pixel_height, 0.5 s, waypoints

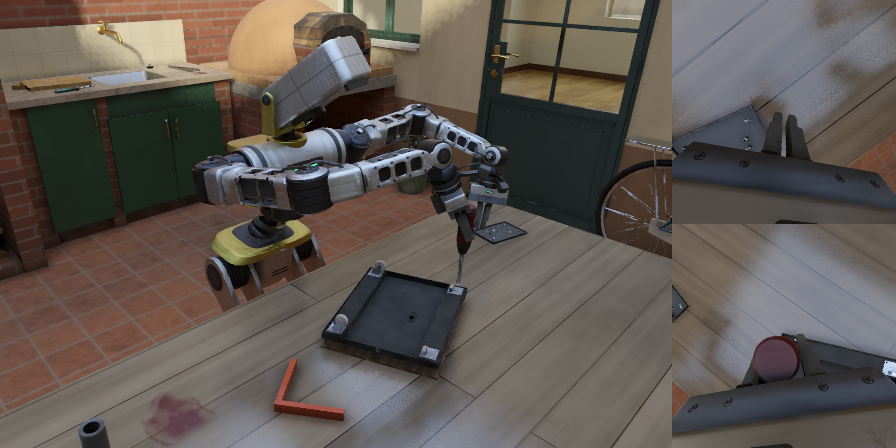R 306 542 1104, 44 90 3, 3 2 -100, 35. L 438 687 1444, -14 97 -19, -99 -13 10, 7. Base. Camera 748, 0 43 90, 100 -1 0

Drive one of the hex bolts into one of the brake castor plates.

R466232202498496499490 L491218044521476488501 B500500500
